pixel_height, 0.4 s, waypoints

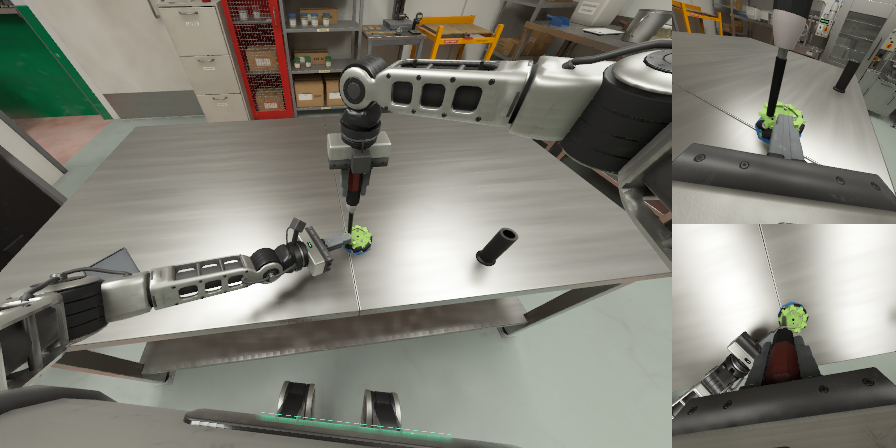R 39 329 376, -1 100 1, 99 1 11, 30. L 25 474 346, 85 21 49, 50 0 -86, 0. Base. Head 5 50. Camera 520, 0 77 64, 100 0 0

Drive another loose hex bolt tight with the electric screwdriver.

R354191184498500498489 L345238045500500500501 B500500500
